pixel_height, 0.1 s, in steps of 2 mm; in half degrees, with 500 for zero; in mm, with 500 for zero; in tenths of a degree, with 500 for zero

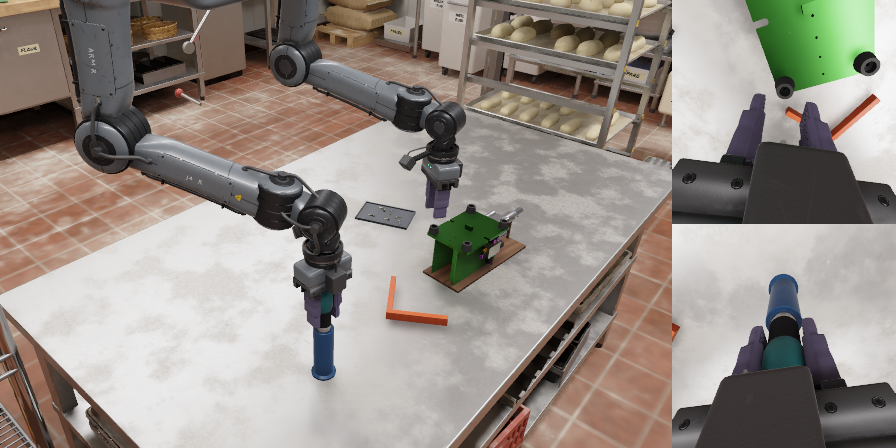R -16 709 821, 0 100 0, -77 0 -64, 35. L 233 678 1152, 0 100 0, 25 0 -97, 36. Base. Camera 1616, 1 53 85, 100 -1 0

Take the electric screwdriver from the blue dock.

R322313454500500501490 L435207469 B500500500
